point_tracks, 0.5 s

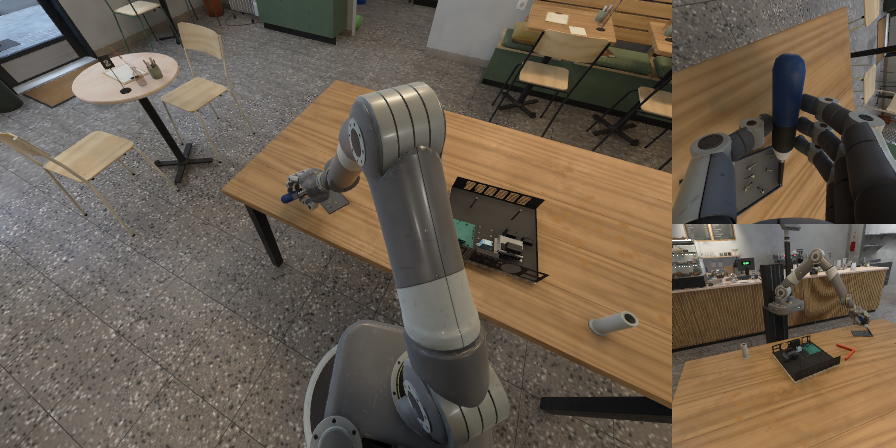R -130 -115 954, -53 9 85, -40 -90 -16, 26, tips 0 -24 176, 30 24 178, 0 25 177, -30 24 178. Base. Head 12 56. Camera 787, 0 -56 -83
0: (314.8, 185.1, 0.852)
1: (302.4, 197.6, 0.957)
2: (297.2, 186.3, 0.950)
3: (0.000, -0.024, 0.176)
4: (0.030, 0.024, 0.178)
5: (0.000, 0.025, 0.177)
6: (-0.030, 0.024, 0.178)
base: (0.000, 0.000, 0.000)
head: (0.209, 0.977)

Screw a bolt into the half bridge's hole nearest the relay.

0: (316.4, 183.7, 0.831)
1: (302.5, 194.8, 0.934)
2: (299.0, 187.0, 0.930)
3: (0.000, -0.001, 0.166)
4: (0.030, 0.013, 0.173)
5: (0.000, 0.012, 0.174)
6: (-0.030, 0.010, 0.173)
